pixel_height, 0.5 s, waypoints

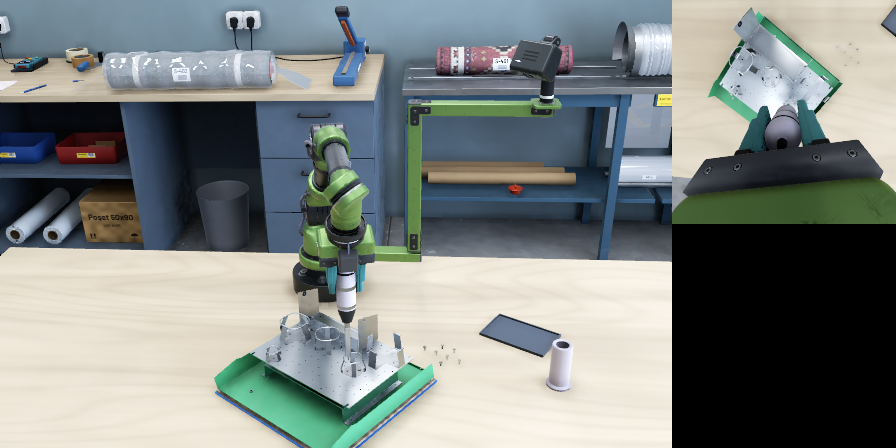R -8 647 1126, -3 95 32, 99 0 11, 38. Camera 907, -2 42 91, 100 4 0

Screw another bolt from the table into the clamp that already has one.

R344293238500500500490
